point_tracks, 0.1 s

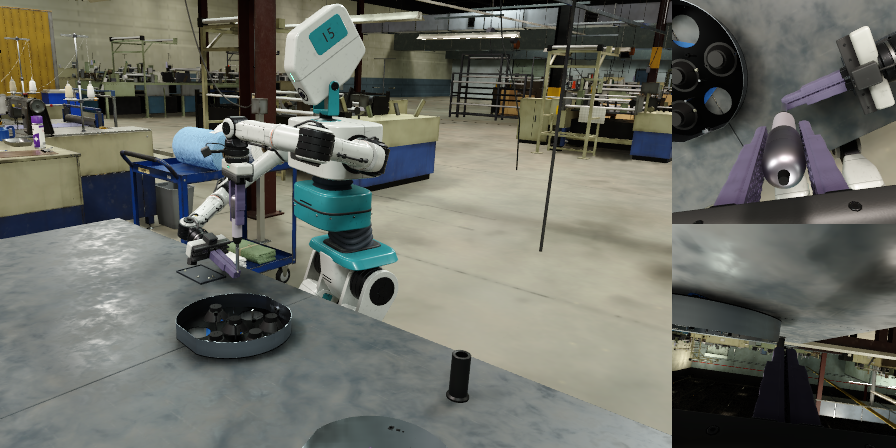R -299 144 1605, 68 50 -53, 68 -17 71, 1. L -283 -15 1552, -4 96 26, -49 -25 84, 36. Base. Camera 1409, 3 -96 -27
0: (211.2, 250.4, 1.669)
1: (231.0, 272.6, 1.598)
2: (236.9, 270.8, 1.613)
10: (235.8, 176.6, 1.521)
11: (232.9, 215.6, 1.576)
12: (239.5, 220.3, 1.529)
base: (0.000, 0.000, 0.000)

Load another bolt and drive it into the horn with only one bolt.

0: (211.3, 250.4, 1.670)
1: (231.2, 272.4, 1.598)
2: (236.8, 270.8, 1.613)
10: (236.0, 176.5, 1.521)
11: (235.4, 217.0, 1.562)
12: (237.3, 218.7, 1.544)
